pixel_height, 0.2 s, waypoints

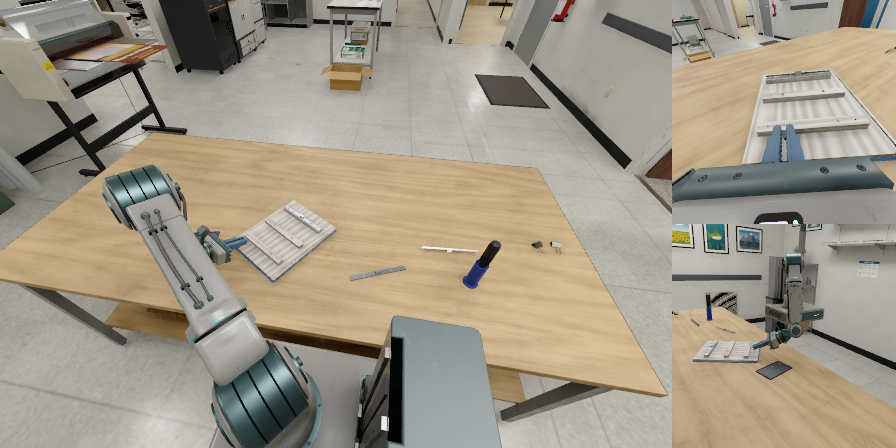R -327 725 601, 61 41 68, 74 -1 -67, 6. Base. Head -80 47. Camera 785, 0 73 68, 100 0 0

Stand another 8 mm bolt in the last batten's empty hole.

R242239059500500500494 B500500500
